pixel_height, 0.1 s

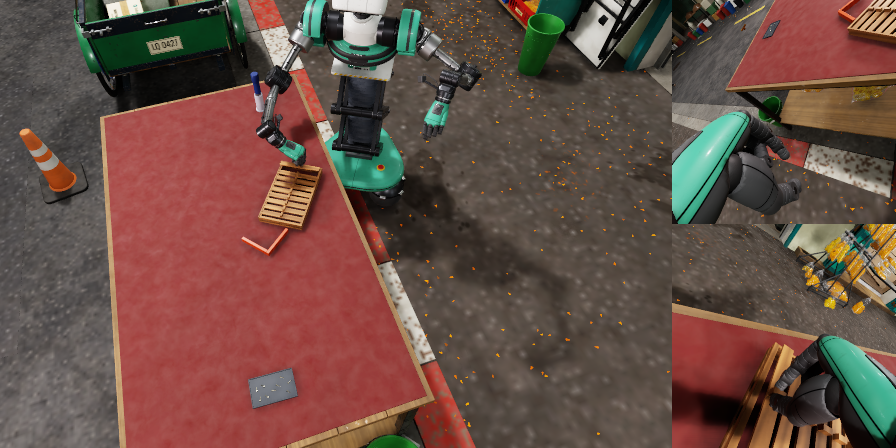R -183 1516 1351, 7 100 -1, 97 -7 -24, 0, tips 16 37 125, 16 55 126, 6 44 65, -10 42 57, -21 41 52. L 331 1318 1315, -1 100 0, 46 0 89, 14, tips 15 -26 124, 15 -67 126, 6 -43 75, -10 -40 66, -21 -39 59. Base. Camera 1579, -1 83 56, 100 2 0

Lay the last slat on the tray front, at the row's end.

R299163058498503494501t501508498i501492497m500500500r500499500l501499501 L427133262t500500500i500500499m500500500r500500499l500500500 B500500500
